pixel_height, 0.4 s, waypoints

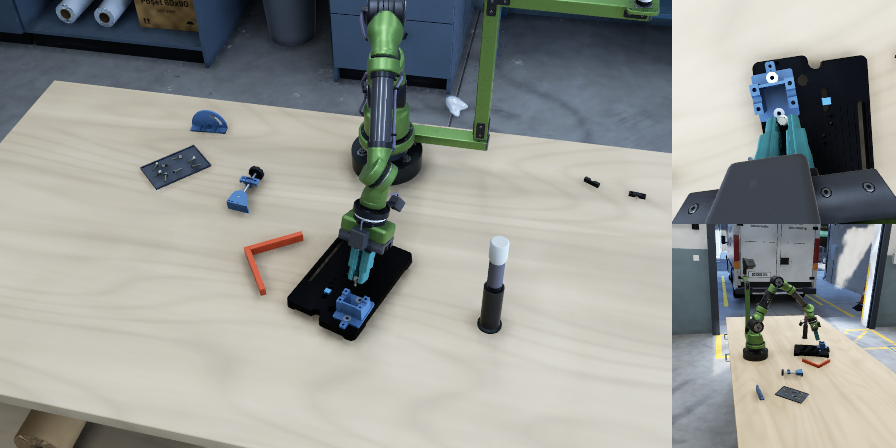R -17 1193 1078, -20 94 -27, -87 -4 50, 11. Camera 1287, -4 70 71, 100 5 0

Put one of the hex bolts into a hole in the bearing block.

R363286062493504498489
